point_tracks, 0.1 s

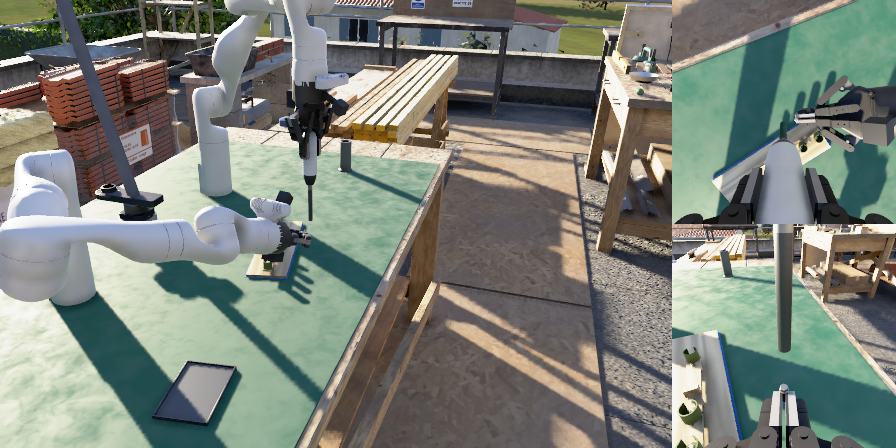R -83 28 1344, 43 2 90, 88 21 -42, 2. L -56 -170 1299, -1 91 41, -62 31 -72, 32. Camera 702, 1 -91 -42
0: (270.9, 235.1, 1.236)
1: (294.4, 234.4, 1.349)
2: (302.9, 236.5, 1.339)
10: (308.9, 90.7, 1.250)
11: (301.5, 148.1, 1.281)
12: (316.9, 143.0, 1.318)

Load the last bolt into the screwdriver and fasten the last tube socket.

0: (275.7, 232.6, 1.251)
1: (299.0, 231.0, 1.363)
2: (307.0, 233.0, 1.354)
10: (308.9, 90.2, 1.250)
11: (306.3, 146.1, 1.292)
12: (312.2, 144.1, 1.306)
